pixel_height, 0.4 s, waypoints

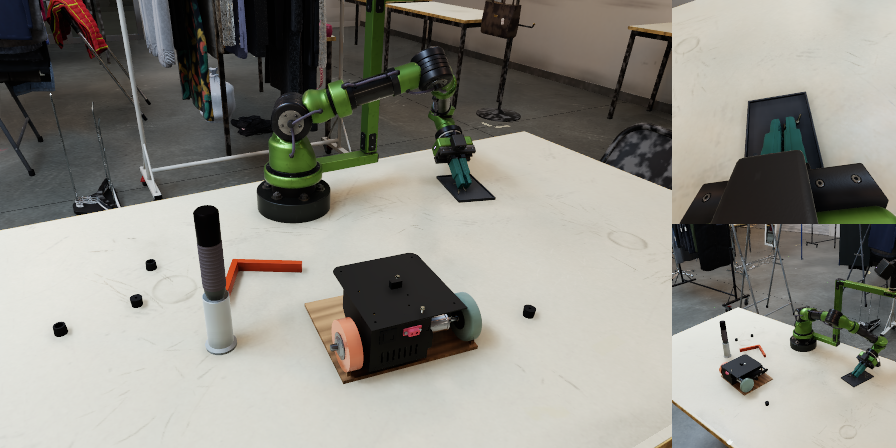R 330 535 1189, 18 57 -80, -98 0 -22, 7. Camera 557, 1 49 87, 100 -2 0

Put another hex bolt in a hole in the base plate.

R463180025500499500493
